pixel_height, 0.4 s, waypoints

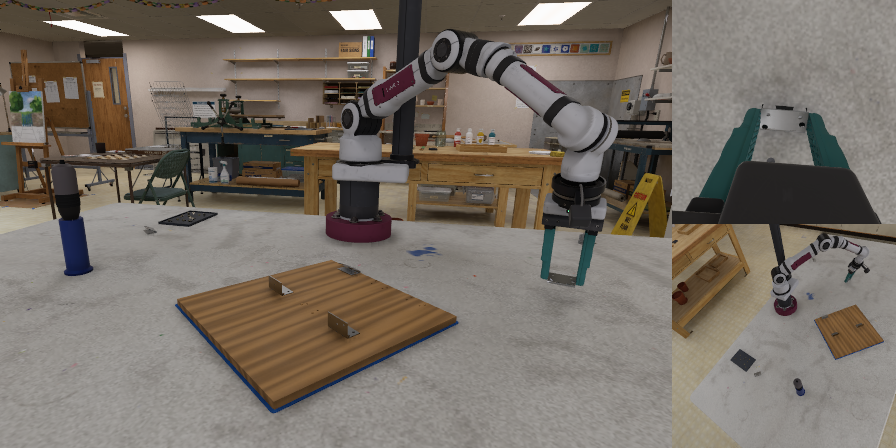R 384 250 641, 13 96 23, 86 0 -50, 41. Camera 295, 0 26 97, 100 -2 0

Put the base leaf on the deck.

R522265043500518501496
